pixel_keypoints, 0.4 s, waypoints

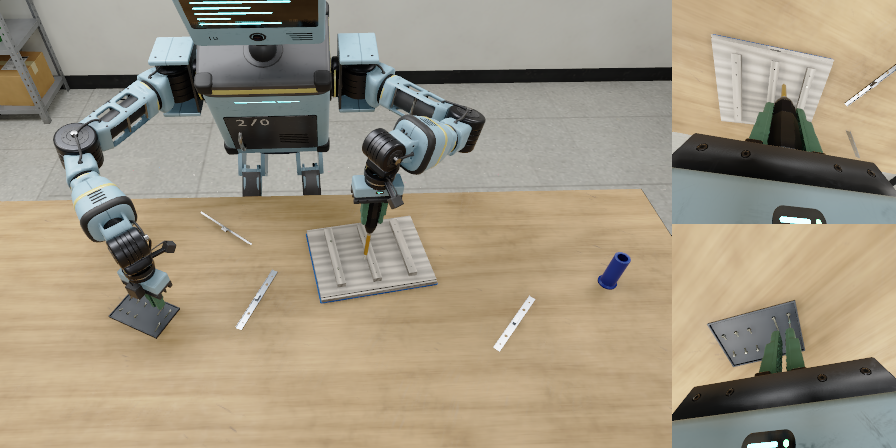R -437 192 1262, 4 68 73, 90 29 -32, 7. L 86 -14 1238, -7 68 73, -99 6 -15, 29. Base. Camera 1871, 0 -68 -73

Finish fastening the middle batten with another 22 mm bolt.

R303580502310620501322627502 L544437505537493508546492502 B500500500
